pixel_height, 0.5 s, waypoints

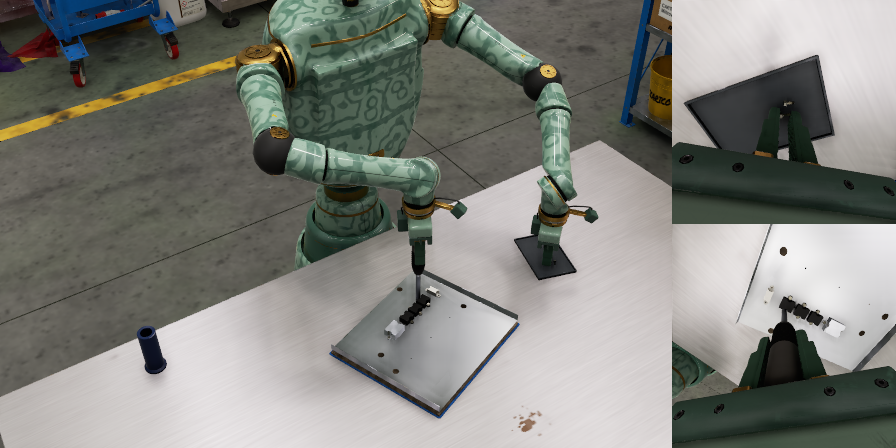R 114 1218 1345, 1 100 1, 0 1 -100, 29. L 430 1364 1472, 0 100 0, -32 0 -95, 12. Base. Camera 1380, -4 64 77, 100 5 0

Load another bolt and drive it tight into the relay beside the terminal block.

R418255156500500500471 L546253026500485500498 B500500500
